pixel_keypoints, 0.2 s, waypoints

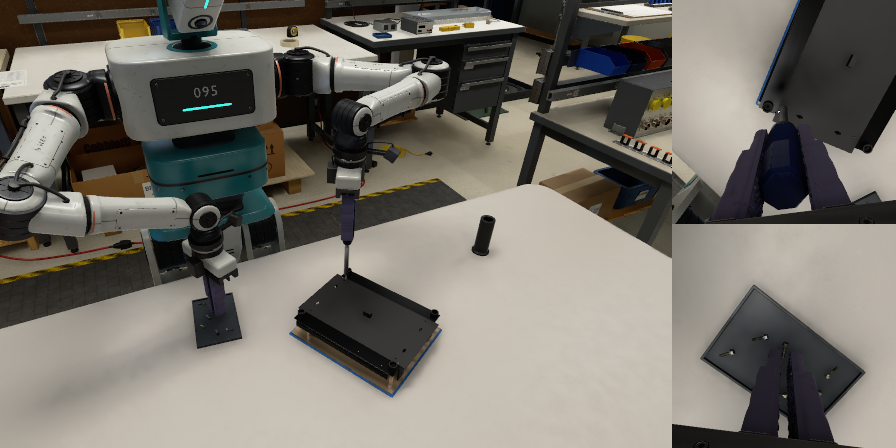R -268 189 1041, -2 82 57, 74 39 -54, 8. L 25 13 1015, -2 83 56, -8 56 -82, 29. Base. Camera 782, 2 -82 -57

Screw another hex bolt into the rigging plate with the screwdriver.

R375566505377620506386631502 L511437500509512512510504489 B500500500
